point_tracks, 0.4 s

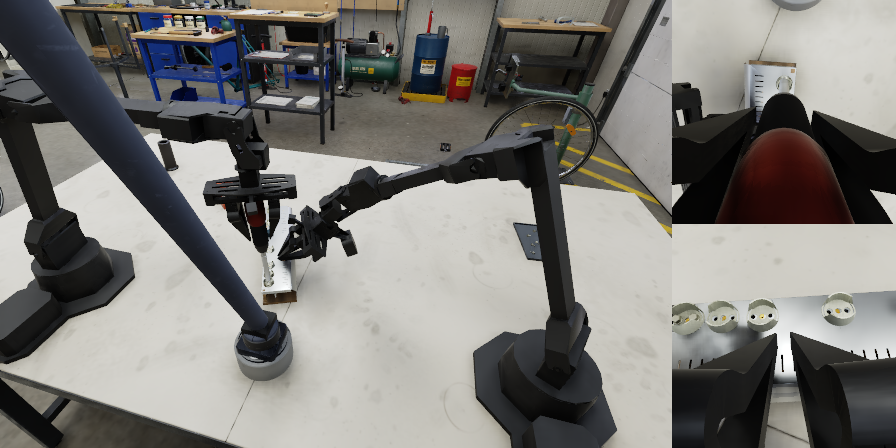R -118 71 764, -71 61 35, -13 -60 79, 8. L -140 16 625, 1 80 60, -99 9 -10, 34. Camera 571, 1 -80 -60
0: (319.7, 222.0, 0.722)
1: (282.6, 259.2, 0.753)
2: (282.5, 250.7, 0.775)
10: (247.7, 173.7, 0.553)
11: (243.3, 233.3, 0.622)
12: (273.5, 230.4, 0.627)

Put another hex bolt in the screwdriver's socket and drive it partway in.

0: (319.7, 222.0, 0.722)
1: (282.7, 259.2, 0.753)
2: (282.6, 250.8, 0.775)
10: (247.6, 175.8, 0.556)
11: (246.1, 234.5, 0.625)
12: (270.1, 232.3, 0.630)
